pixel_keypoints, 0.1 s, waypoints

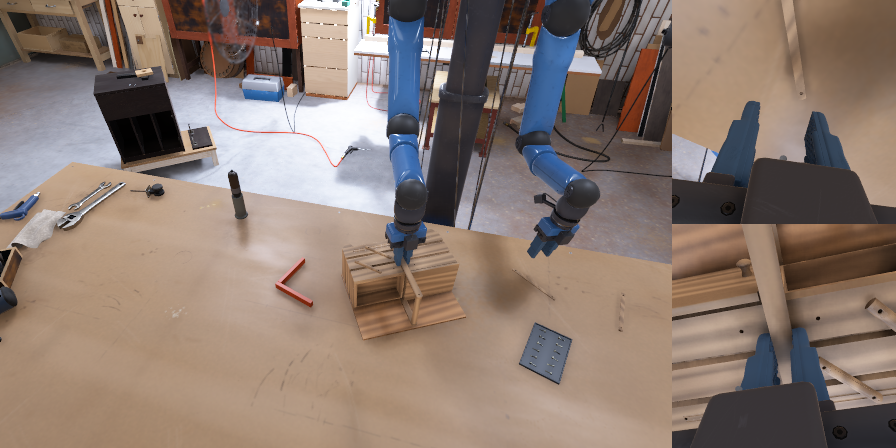R 182 96 1109, 1 74 67, -97 16 -17, 15. L 594 80 1174, -12 70 70, -97 8 -25, 40. Base. Camera 948, -1 -75 -67

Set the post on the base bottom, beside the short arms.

R569502500571549501557552500 L722496500 B500500500
